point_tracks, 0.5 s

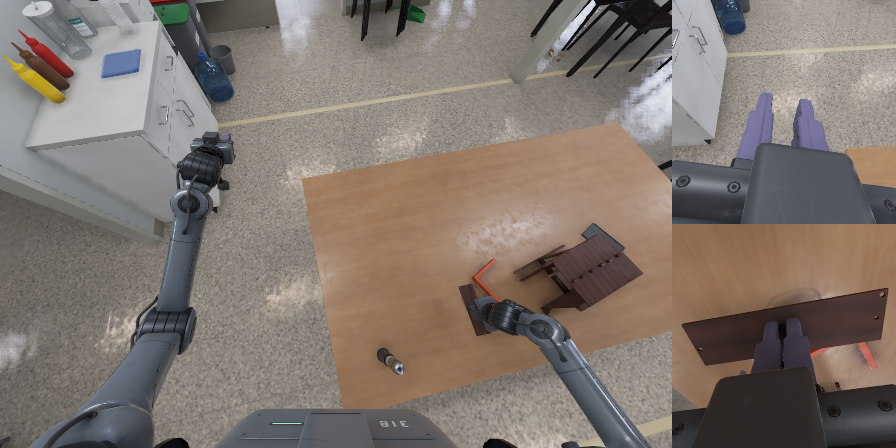R 498 305 799, 18 25 95, -22 -93 29, 7. L -341 -259 674, -14 -66 74, 98 1 20, 22. Base. Head 0 68. Camera 955, 0 -38 -93
0: (491.0, 312.9, 0.685)
1: (476.3, 312.5, 0.795)
2: (473.2, 304.7, 0.803)
10: (210.8, 154.1, 0.585)
11: (229.0, 137.6, 0.678)
12: (213.9, 136.4, 0.670)
base: (0.000, 0.000, 0.000)
head: (0.001, 1.186)

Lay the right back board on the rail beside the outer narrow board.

0: (503.9, 306.1, 0.676)
1: (491.4, 303.8, 0.785)
2: (491.1, 297.8, 0.789)
10: (210.9, 154.1, 0.585)
11: (229.0, 137.6, 0.678)
12: (213.9, 136.4, 0.670)
